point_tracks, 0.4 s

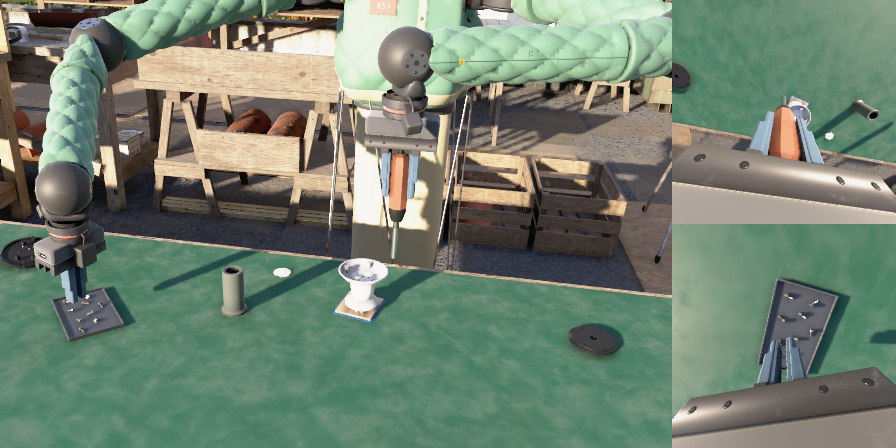R -465 123 1155, -10 87 48, 49 -38 78, 9. L 101 -57 1040, -2 91 42, -98 -10 16, 29. Base. Camera 668, 3 -91 -42
0: (68.6, 234.1, 1.097)
1: (68.6, 295.6, 1.144)
2: (81.5, 288.2, 1.166)
10: (402.5, 115.0, 0.989)
11: (382.5, 186.5, 1.044)
12: (412.7, 189.3, 1.036)
base: (0.000, 0.000, 0.000)

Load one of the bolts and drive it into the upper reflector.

0: (67.6, 244.5, 1.097)
1: (66.0, 304.5, 1.146)
2: (81.2, 298.0, 1.166)
10: (402.5, 114.3, 0.989)
11: (391.3, 186.6, 1.041)
12: (403.7, 187.7, 1.038)
